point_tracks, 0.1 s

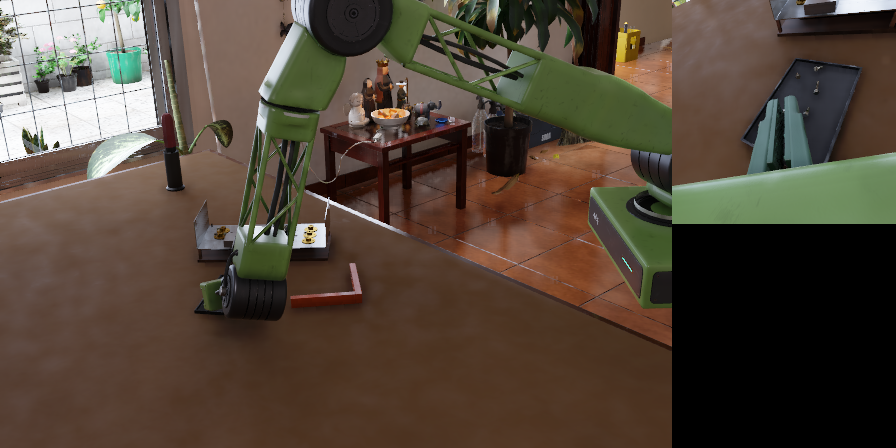R -215 121 1519, -35 4 94, 92 -19 35, 5. Base. Camera 725, -4 -92 -39
0: (235.5, 289.4, 1.407)
1: (214.3, 288.6, 1.515)
2: (227.1, 285.7, 1.523)
base: (0.000, 0.000, 0.000)

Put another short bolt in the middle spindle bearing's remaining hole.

0: (238.0, 271.2, 1.407)
1: (219.5, 275.2, 1.517)
2: (229.8, 272.9, 1.524)
